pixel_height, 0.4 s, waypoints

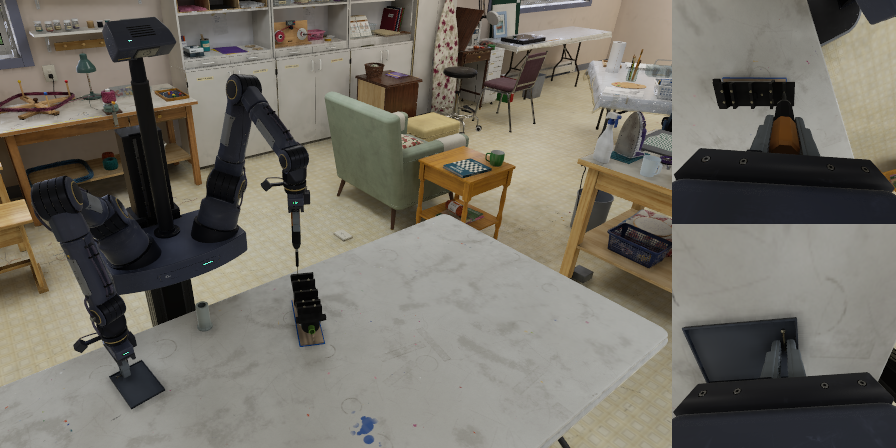R -587 1066 1018, 0 100 0, -68 0 73, 8. L -117 777 1356, 0 100 0, -10 0 99, 28. Base. Camera 1081, 1 50 87, 100 -1 0

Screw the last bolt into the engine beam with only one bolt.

R124370014500500500501 L295225300500500500472
